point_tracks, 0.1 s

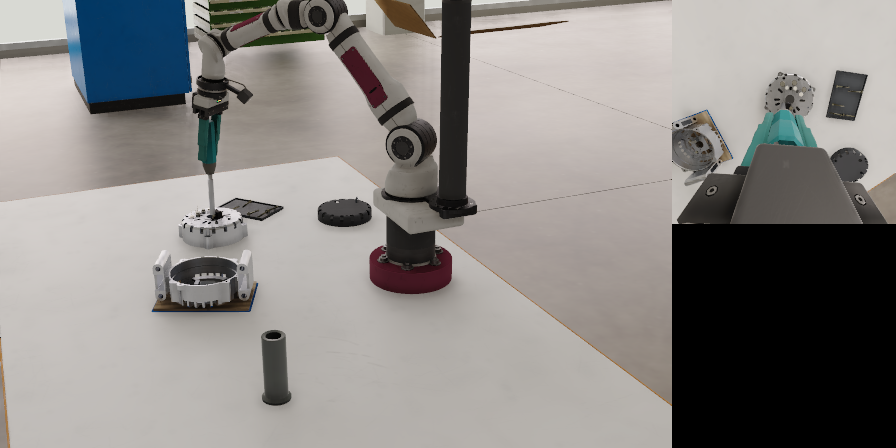R -285 -158 2058, -12 90 43, 47 -33 82, 31. Camera 1561, -2 -93 -36
0: (210.3, 100.6, 2.007)
1: (200.2, 155.0, 2.037)
2: (213.5, 149.0, 2.079)

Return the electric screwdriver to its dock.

0: (210.7, 101.4, 2.008)
1: (204.7, 153.9, 2.051)
2: (209.9, 151.5, 2.067)
